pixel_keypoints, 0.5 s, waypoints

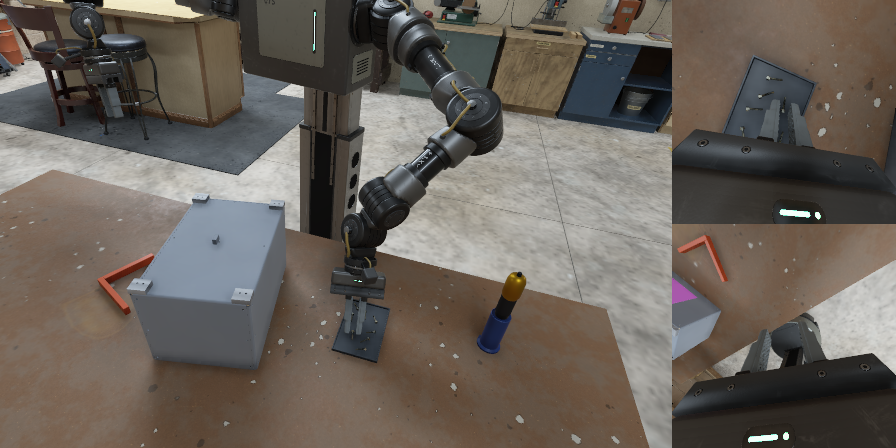R -587 -296 1026, 8 91 41, -74 -22 63, 39. L 37 219 824, -10 99 10, -99 -11 6, 13. Base. Camera 678, 5 -81 -58

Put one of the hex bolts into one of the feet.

R264260500 L522571501509651501522654502 B500500500
